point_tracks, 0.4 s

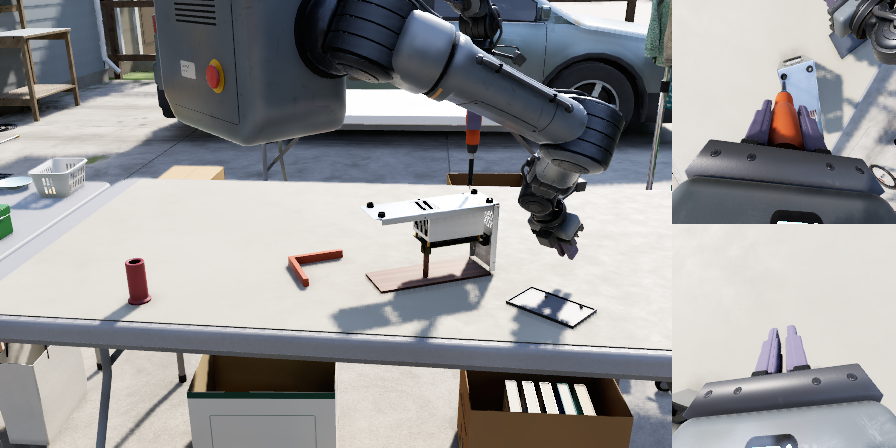R 500 57 1434, 50 57 65, 64 26 -72, 12. L 297 -221 1437, 1 94 35, -14 35 -93, 35. Base. Camera 642, -2 -93 -36
0: (550.9, 217.3, 1.355)
1: (560.2, 247.2, 1.445)
2: (573.3, 251.5, 1.422)
10: (475.9, 64.2, 1.395)
11: (473.2, 123.5, 1.412)
12: (471.9, 118.2, 1.462)
base: (0.000, 0.000, 0.000)

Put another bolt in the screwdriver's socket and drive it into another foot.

0: (548.1, 209.9, 1.372)
1: (563.3, 248.3, 1.442)
2: (572.8, 253.7, 1.414)
10: (476.0, 63.6, 1.394)
11: (473.2, 122.4, 1.416)
12: (472.1, 118.1, 1.458)
